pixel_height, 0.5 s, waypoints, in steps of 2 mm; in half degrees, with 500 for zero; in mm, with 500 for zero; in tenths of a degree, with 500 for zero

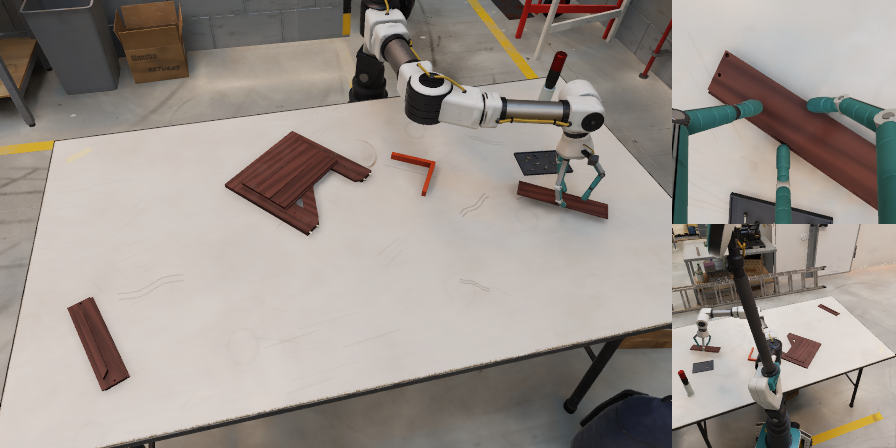R 643 983 957, 24 96 -14, -91 27 31, 55, tips 0 -32 200, 31 16 200, -30 16 200. Base. Camera 1783, 1 76 66, 100 -1 0

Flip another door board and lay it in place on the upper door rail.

R561205400497553497485t500500500i481498496m519497496 B500500500
